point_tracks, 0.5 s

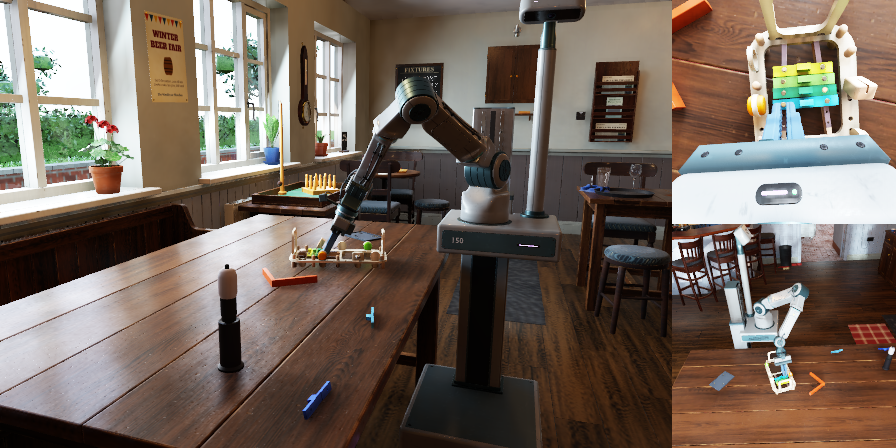R -28 82 1619, -45 87 20, 5 -20 98, 6. Base. Camera 444, 0 -98 -19
0: (343.1, 215.8, 1.595)
1: (325.8, 249.8, 1.606)
2: (326.3, 247.8, 1.631)
base: (0.000, 0.000, 0.000)

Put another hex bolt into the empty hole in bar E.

0: (343.1, 216.0, 1.597)
1: (325.8, 249.9, 1.609)
2: (326.3, 248.1, 1.632)
